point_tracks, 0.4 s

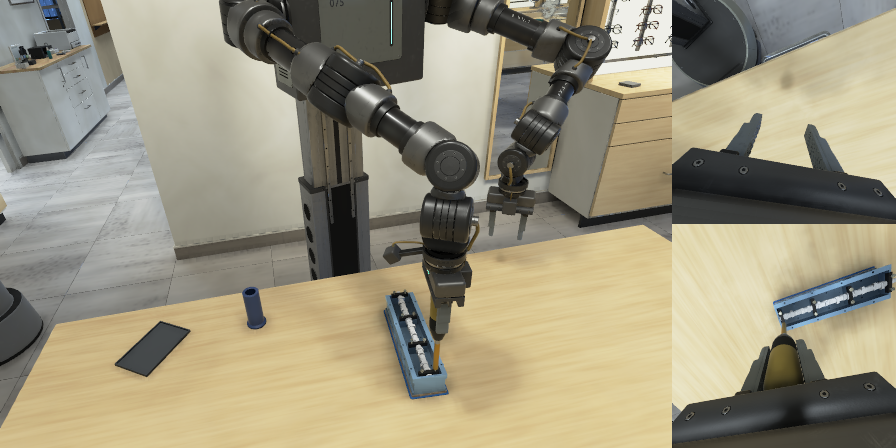R 185 169 777, 7 86 51, -2 -51 86, 34. L 449 23 1146, 7 86 50, 92 14 -37, 60. Base. Camera 744, -7 -86 -51
0: (442.3, 262.6, 0.716)
1: (441.8, 327.9, 0.753)
2: (435.0, 306.7, 0.800)
10: (510.8, 190.8, 1.086)
11: (521.0, 233.8, 1.131)
12: (488.7, 229.3, 1.161)
base: (0.000, 0.000, 0.000)

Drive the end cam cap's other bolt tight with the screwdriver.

0: (442.1, 261.9, 0.716)
1: (441.9, 325.0, 0.758)
2: (434.3, 308.0, 0.796)
10: (510.7, 190.6, 1.086)
11: (520.9, 233.6, 1.131)
12: (488.6, 229.1, 1.161)
